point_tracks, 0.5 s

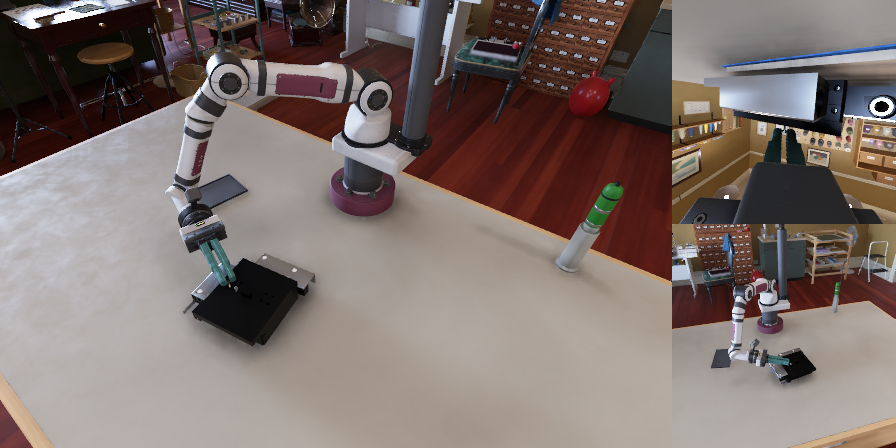R -207 99 727, 53 68 -50, 84 -38 38, 6. Camera 652, 1 -73 -68
0: (202.5, 231.7, 0.788)
1: (218.7, 278.6, 0.722)
2: (231.8, 272.7, 0.732)

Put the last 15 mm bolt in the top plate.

0: (202.8, 232.9, 0.790)
1: (220.5, 279.1, 0.726)
2: (230.5, 274.6, 0.733)
